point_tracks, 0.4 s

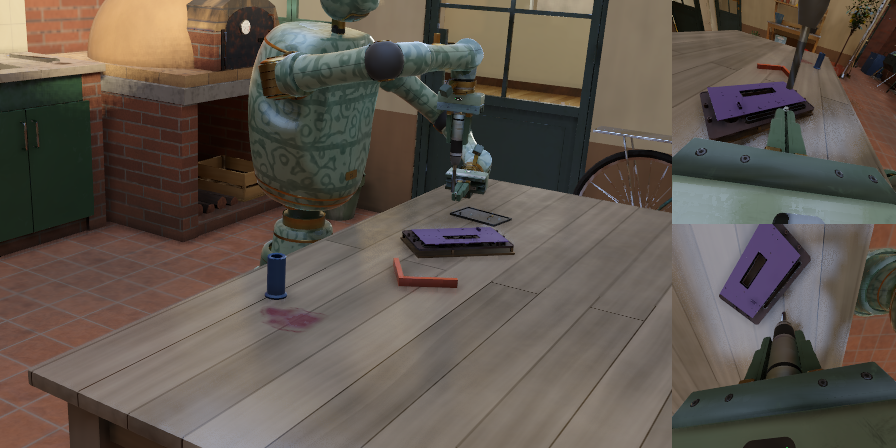R 312 -219 2152, -5 95 30, -92 -16 36, 31. L 324 -75 2243, -40 46 -79, -92 -16 37, 2. Base. Camera 692, 5 -95 -30
0: (460.6, 91.4, 2.116)
1: (466.0, 139.2, 2.142)
2: (446.7, 136.8, 2.161)
10: (468.2, 176.4, 2.338)
11: (452.0, 194.4, 2.247)
12: (459.8, 195.5, 2.239)
base: (0.000, 0.000, 0.000)

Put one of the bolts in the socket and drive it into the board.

0: (464.5, 89.1, 2.139)
1: (468.4, 136.0, 2.171)
2: (452.5, 134.6, 2.180)
10: (468.0, 176.4, 2.337)
11: (452.2, 194.4, 2.246)
12: (459.4, 195.5, 2.239)
